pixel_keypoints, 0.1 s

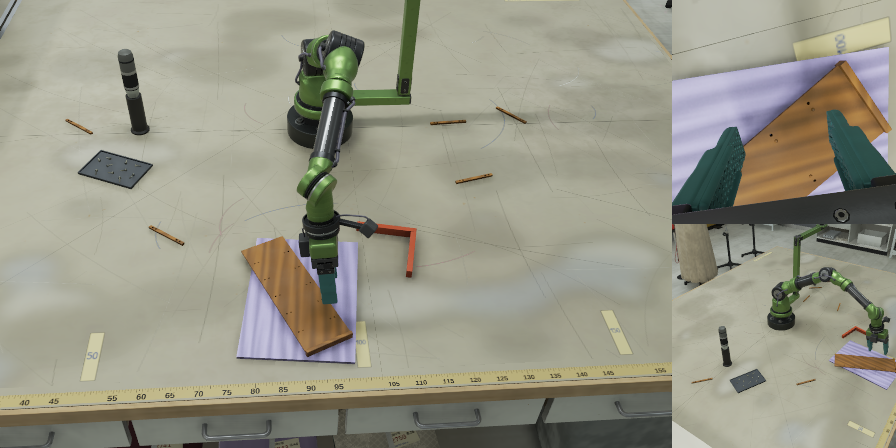R -12 117 1356, 10 85 52, 1 53 -85, 70. Camera 1079, 2 -73 -68

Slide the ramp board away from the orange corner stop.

R484524489502592475489624481
